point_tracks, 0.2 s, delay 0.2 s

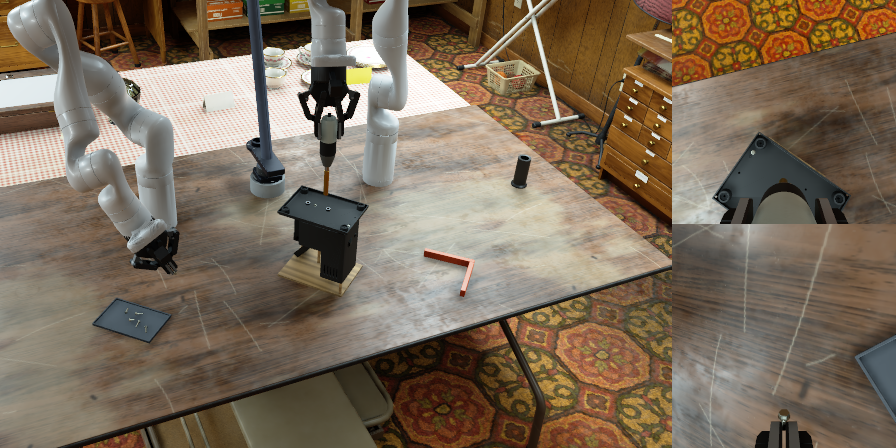R -380 92 1709, 32 64 70, -75 62 -23, 2. L -15 -206 1625, 0 95 33, -98 6 -17, 36. Camera 1211, 5 -81 -58
0: (140.8, 230.0, 1.626)
1: (171.0, 260.6, 1.712)
2: (163.4, 266.7, 1.707)
10: (327.7, 70.8, 1.586)
11: (315.0, 127.6, 1.620)
12: (340.7, 126.7, 1.630)

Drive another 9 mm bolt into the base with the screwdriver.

0: (165.8, 216.9, 1.625)
1: (204.7, 236.9, 1.713)
2: (200.6, 244.7, 1.708)
10: (315.2, 55.1, 1.581)
11: (309.5, 112.0, 1.619)
12: (318.9, 112.1, 1.621)
